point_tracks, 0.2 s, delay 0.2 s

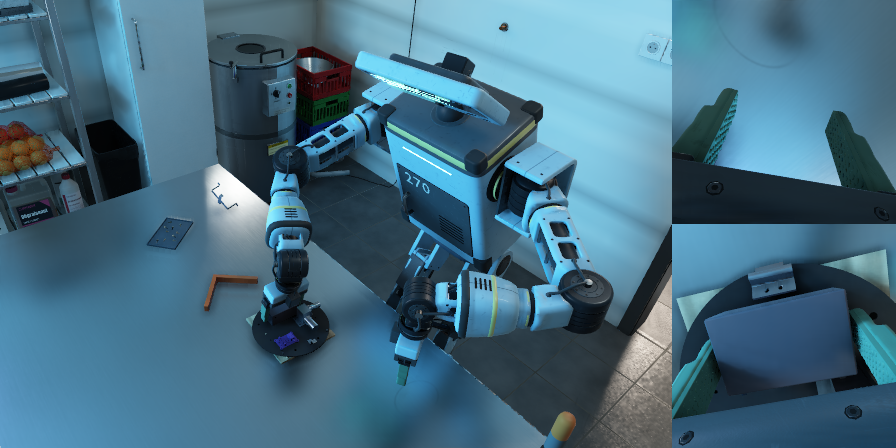R -150 232 1476, -21 65 73, 80 -32 51, 95. L 156 316 1198, -5 79 61, -35 55 -76, 69. Base. Camera 1113, 5 -80 -60
0: (286.4, 283.2, 1.387)
1: (262.1, 316.5, 1.447)
2: (297.8, 299.7, 1.505)
10: (412.9, 328.6, 1.125)
11: (400.1, 380.7, 1.164)
12: (410.3, 350.4, 1.232)
base: (0.000, 0.000, 0.000)

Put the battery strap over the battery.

0: (287.0, 281.4, 1.383)
1: (262.5, 314.9, 1.442)
2: (298.3, 298.3, 1.500)
10: (413.0, 328.5, 1.125)
11: (400.2, 380.6, 1.164)
12: (410.3, 350.3, 1.232)
